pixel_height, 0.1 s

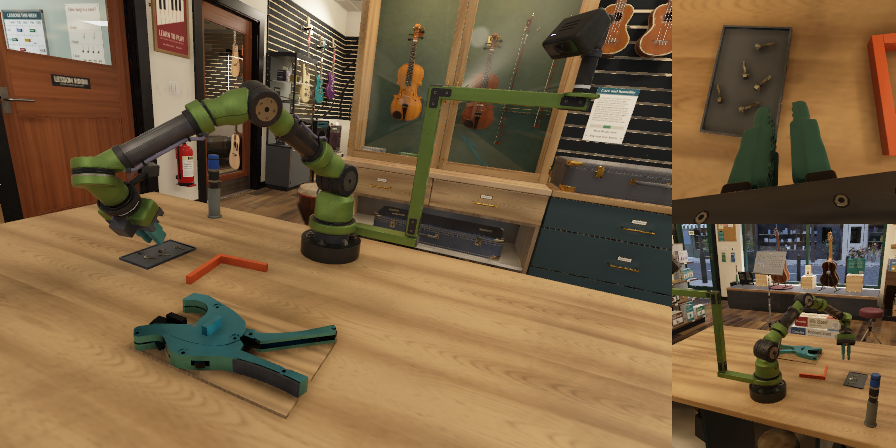R -376 301 712, 7 75 66, 99 3 -14, 16. Camera 388, 3 31 95, 100 -9 0

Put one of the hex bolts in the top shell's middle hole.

R149236069511497497500
